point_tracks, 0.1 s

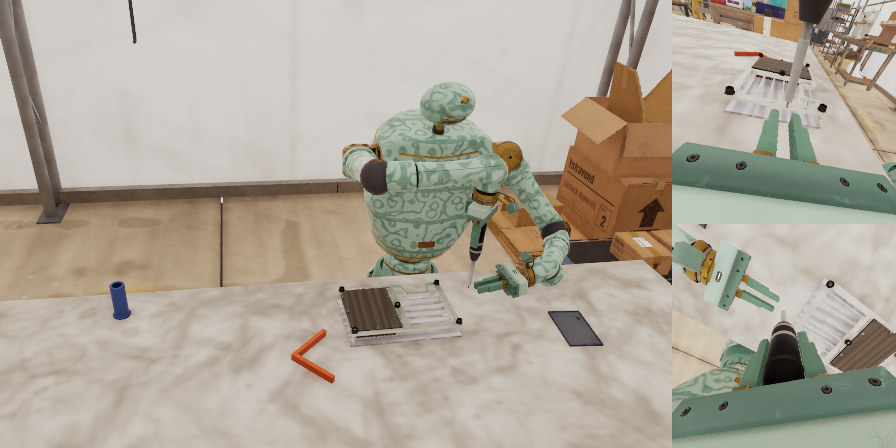R 388 43 1540, -4 87 49, -56 38 -73, 34. L 416 182 1622, -97 22 -9, -19 -46 87, 14. Base. Camera 1013, 4 -87 -49
0: (483.8, 199.7, 1.482)
1: (480.0, 234.8, 1.560)
2: (472.5, 242.8, 1.520)
10: (518.0, 276.4, 1.633)
11: (476.5, 282.9, 1.636)
12: (481.4, 289.5, 1.607)
base: (0.000, 0.000, 0.000)

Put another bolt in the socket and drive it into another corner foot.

0: (475.5, 197.8, 1.479)
1: (469.7, 235.5, 1.545)
2: (466.9, 238.4, 1.530)
10: (529.1, 273.9, 1.622)
11: (487.7, 285.0, 1.638)
12: (492.3, 290.5, 1.606)
